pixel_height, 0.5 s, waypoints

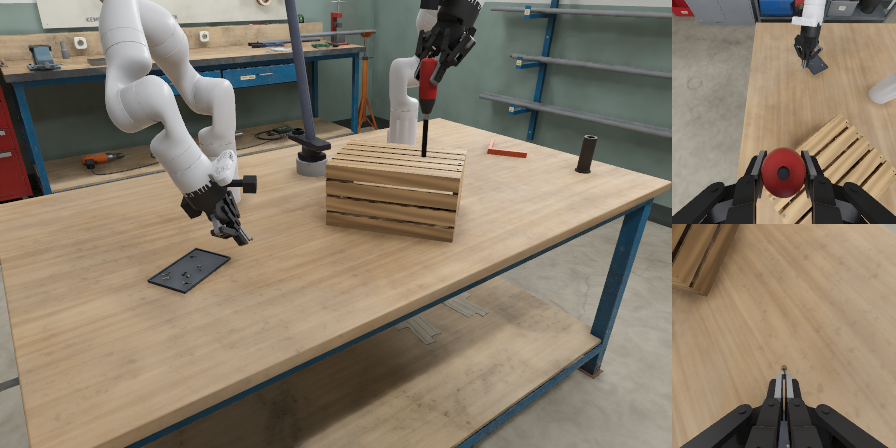R -194 446 859, 39 89 24, 5 24 -97, 2. L 191 152 1011, -43 85 -30, -58 -1 82, 37. Camera 534, 0 44 90, 100 0 0

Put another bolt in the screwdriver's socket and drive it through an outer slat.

R287229098514476443498 L375088353499500500490
